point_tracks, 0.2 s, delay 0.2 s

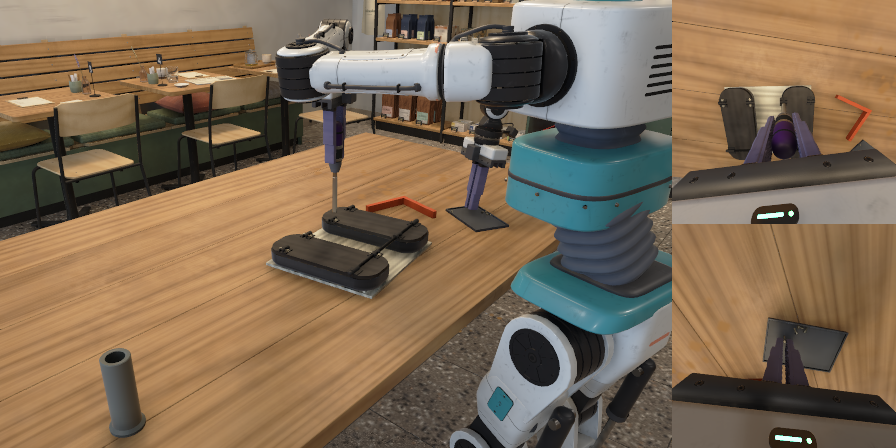R 358 -52 1467, -13 93 36, 37 38 -85, 6. L -3 -154 1253, -1 91 40, 43 -36 83, 32. Base. Camera 565, 0 -92 -40
0: (481.0, 159.2, 1.424)
1: (468.0, 201.5, 1.478)
2: (473.6, 204.9, 1.456)
10: (333.8, 101.0, 1.204)
11: (338.4, 151.4, 1.274)
12: (328.5, 157.5, 1.231)
base: (0.000, 0.000, 0.000)

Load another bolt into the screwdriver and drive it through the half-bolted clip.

0: (478.2, 161.3, 1.426)
1: (466.2, 204.5, 1.473)
2: (471.9, 206.9, 1.458)
10: (333.9, 100.7, 1.204)
11: (335.5, 153.0, 1.261)
12: (331.7, 155.3, 1.244)
